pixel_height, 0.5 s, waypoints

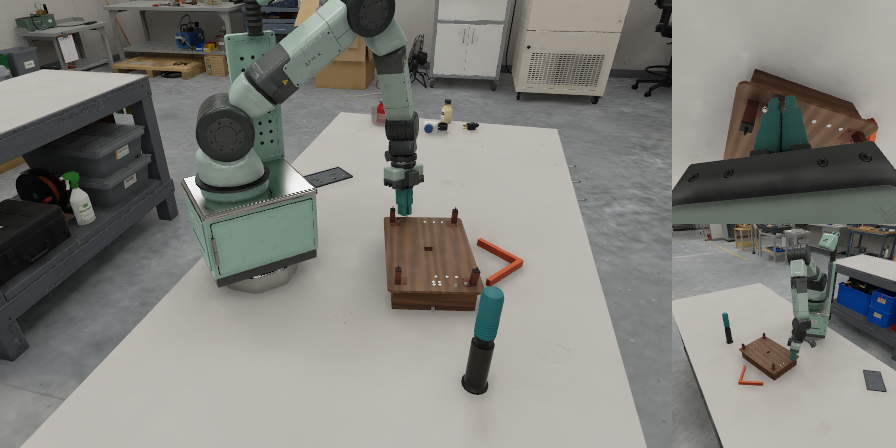R 172 608 1062, 6 98 -17, 88 3 48, 6. Camera 697, -1 52 85, 100 2 0

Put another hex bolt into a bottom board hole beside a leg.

R404210085500500500494
